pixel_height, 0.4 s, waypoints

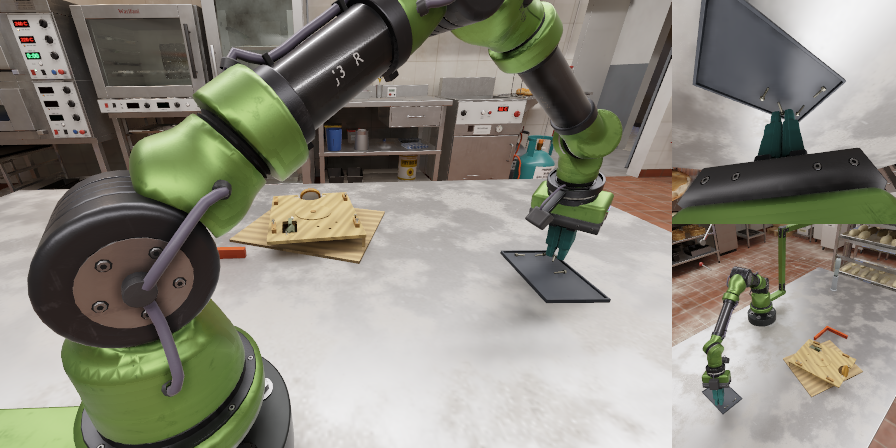R 392 281 483, 25 94 23, -68 0 73, 6. Camera 314, -1 43 90, 100 1 0

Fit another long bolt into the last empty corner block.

R555248032500465500499
